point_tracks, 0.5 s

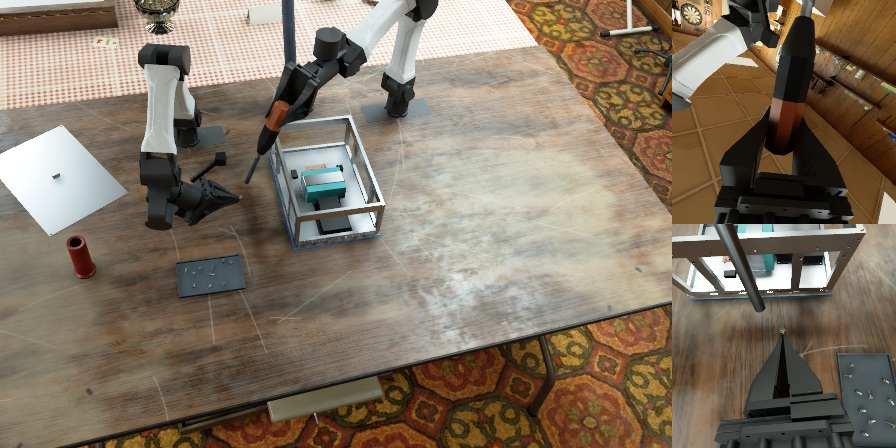R -235 -59 1589, 66 31 68, 36 67 -65, 2. L -132 -230 1490, -53 58 -62, 80 58 -15, 34. Camera 2071, 9 -62 -78
0: (192.7, 179.5, 1.507)
1: (232.8, 194.6, 1.596)
2: (235.4, 200.6, 1.582)
10: (305.5, 92.5, 1.564)
11: (284.5, 124.5, 1.486)
12: (265.0, 110.8, 1.494)

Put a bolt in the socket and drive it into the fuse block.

0: (192.7, 171.9, 1.520)
1: (235.6, 185.0, 1.603)
2: (237.7, 190.4, 1.590)
10: (305.4, 92.7, 1.564)
11: (282.6, 123.4, 1.487)
12: (266.7, 112.3, 1.493)
